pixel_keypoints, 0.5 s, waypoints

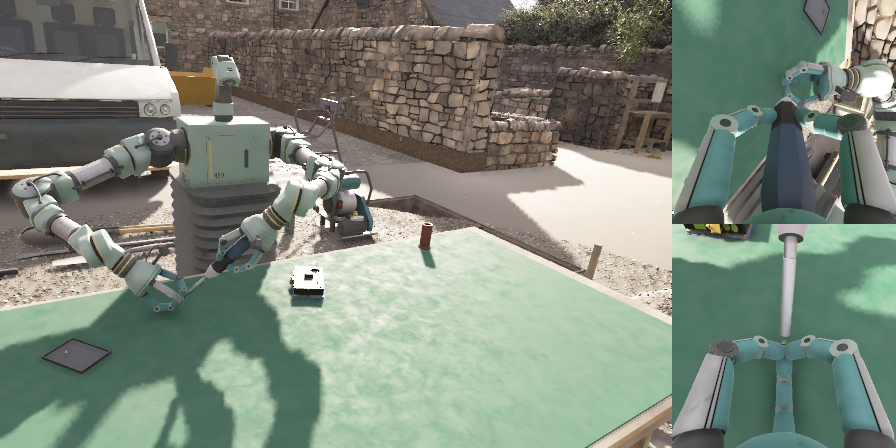R -392 198 1133, 76 59 29, -21 64 -74, 0, tips 0 -8 132, 7 4 132, -6 4 131. L -271 90 1103, -75 64 17, -54 -44 -72, 26, tips 0 22 144, 17 -8 144, -19 -10 144. Base. Camera 650, 7 -93 -35

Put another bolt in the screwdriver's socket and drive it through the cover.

R306575500350607503344619498t500503498i496498497m503498498 L423509501384551506393559496t499476487i467516474m533520472 B500500500
